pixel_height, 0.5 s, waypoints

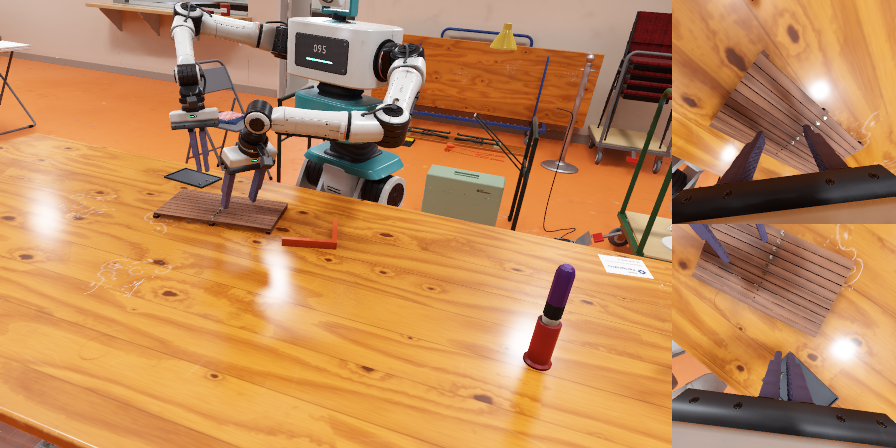R -354 506 1348, 13 99 -11, -98 12 -14, 10. L -218 520 1167, -24 93 28, -76 0 -65, 71. Base. Camera 570, 3 44 90, 100 -7 0

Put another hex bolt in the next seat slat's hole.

R199166055519511515500 L238198051 B500500500
